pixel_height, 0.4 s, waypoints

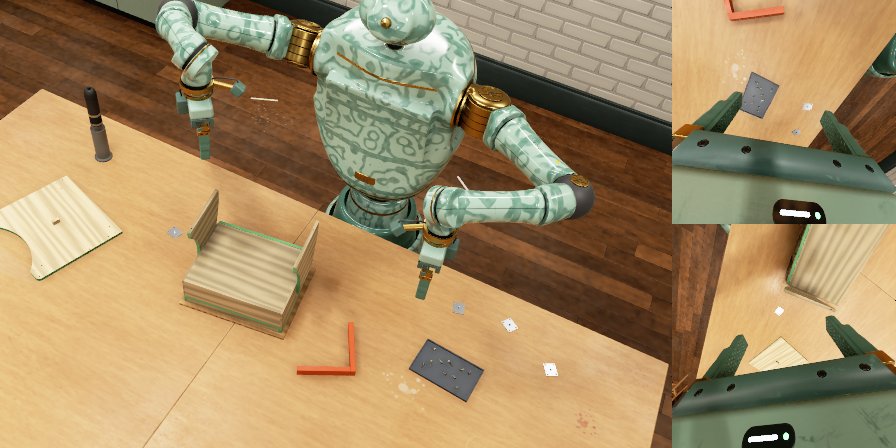R -206 1082 1184, 0 100 0, 26 0 -97, 110. L 296 1203 931, 0 100 0, 30 -1 95, 110. Camera 1442, 6 75 66, 100 -8 0

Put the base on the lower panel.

R203159282500500500500 L420292161499500500500
